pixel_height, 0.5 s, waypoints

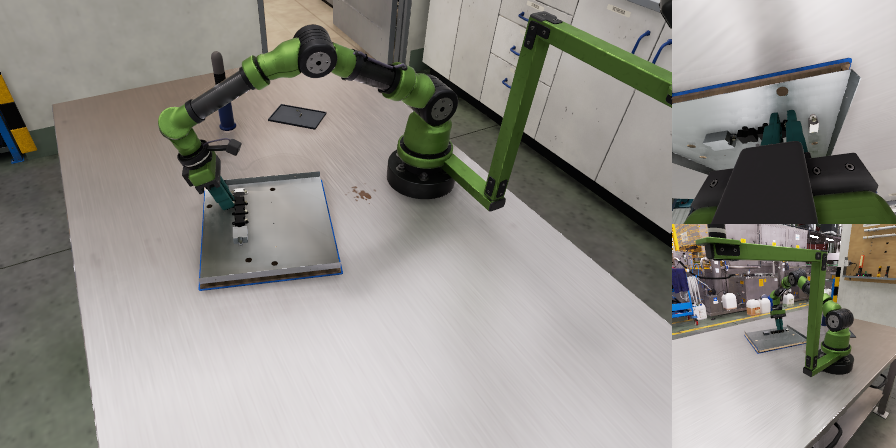R -247 721 871, 33 94 5, -15 0 99, 11. Camera 752, 0 67 74, 100 0 0

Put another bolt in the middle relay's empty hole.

R229185056501521508499
